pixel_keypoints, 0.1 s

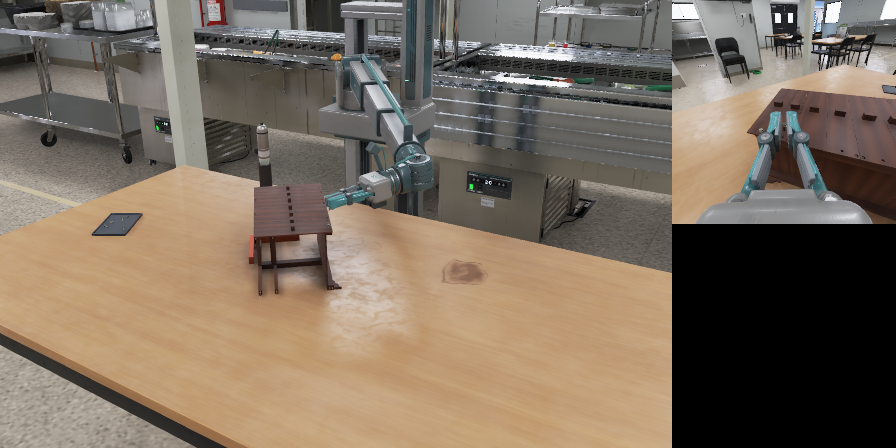R -6 -52 1524, -89 31 -33, -43 -34 84, 6. Base. Camera 763, -3 -92 -40

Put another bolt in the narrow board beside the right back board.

R540452502497477503493473499 B500500500
